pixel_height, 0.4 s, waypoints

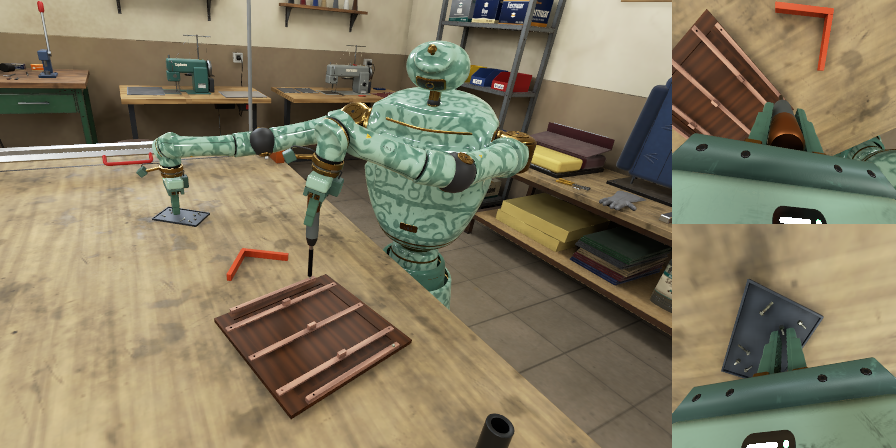R -476 583 1175, 0 100 0, -48 0 87, 9. L -24 408 834, -20 98 5, 23 0 97, 30. Base. Camera 598, 4 45 89, 100 -8 0

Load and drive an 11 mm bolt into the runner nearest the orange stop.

R175209015500500500501 L313217190501500501470 B500500500
